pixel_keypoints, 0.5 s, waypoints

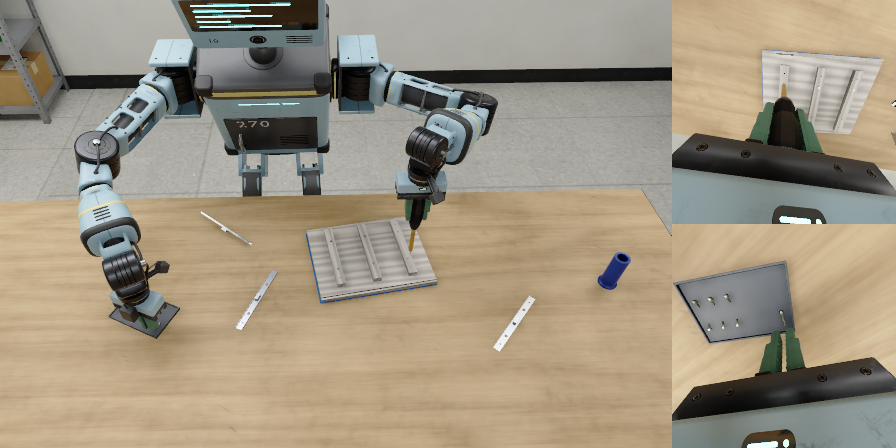R -447 239 1237, -1 68 73, 94 27 -24, 7. L 196 -23 1260, 0 69 73, -100 3 -2, 29. Base. Camera 1871, 0 -68 -73

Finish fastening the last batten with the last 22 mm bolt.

R306606521313645521325652518 L583434518574489517582488516 B500500500
